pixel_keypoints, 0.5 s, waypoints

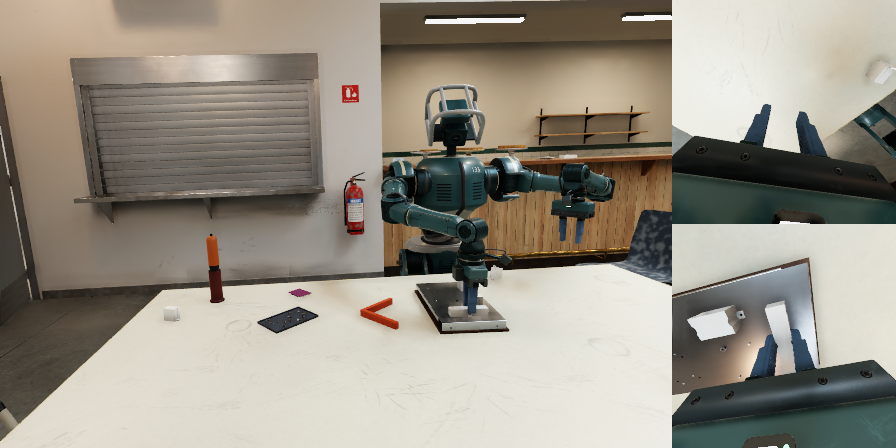R 359 221 1043, 3 98 18, 1 18 -98, 22. L 756 47 1256, 4 98 18, -56 -13 82, 37. Base. Camera 467, -4 -98 -18

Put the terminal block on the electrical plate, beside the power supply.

R631561502628622496633629506 L734465499 B500500500
